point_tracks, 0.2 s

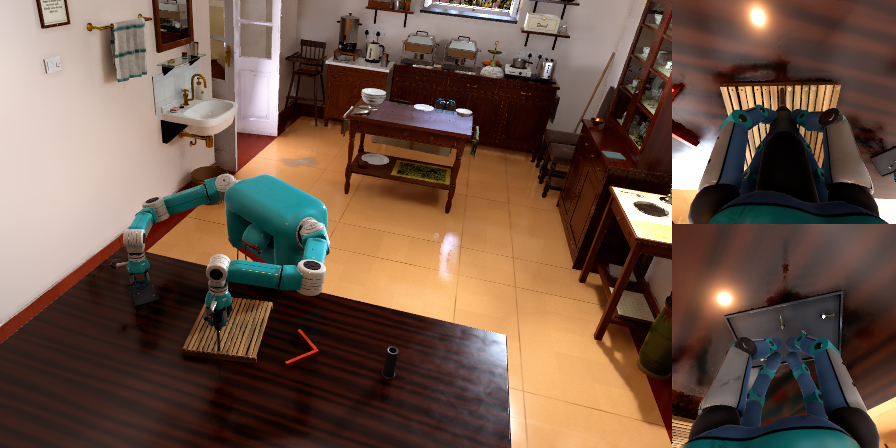R -774 240 2017, -8 87 48, 41 -41 81, 12, tips 0 -12 123, 13 0 123, 0 13 123, -13 0 123. L -392 322 1694, -12 86 49, -76 24 -60, 22, tips 0 19 122, 19 0 122, 0 -16 122, -15 0 122. Base. Camera 2069, 8 -87 -49
0: (136.3, 258.1, 1.959)
1: (136.8, 285.6, 2.004)
2: (142.6, 281.5, 2.030)
3: (0.000, -0.012, 0.123)
4: (0.013, 0.000, 0.123)
5: (0.000, 0.013, 0.123)
6: (-0.013, 0.000, 0.123)
10: (217.4, 290.9, 1.635)
11: (211.4, 322.0, 1.681)
12: (222.8, 317.6, 1.707)
13: (0.000, 0.019, 0.122)
14: (0.019, 0.000, 0.122)
15: (0.000, -0.016, 0.122)
16: (-0.015, 0.000, 0.122)
base: (0.000, 0.000, 0.000)

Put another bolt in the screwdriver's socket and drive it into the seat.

0: (136.3, 258.1, 1.959)
1: (136.8, 285.6, 2.004)
2: (142.5, 281.5, 2.030)
3: (0.000, -0.013, 0.123)
10: (217.4, 291.3, 1.636)
11: (213.5, 321.5, 1.687)
12: (220.8, 318.7, 1.703)
13: (-0.001, -0.004, 0.109)
14: (-0.015, 0.002, 0.096)
15: (-0.004, 0.010, 0.105)
16: (0.014, 0.002, 0.102)
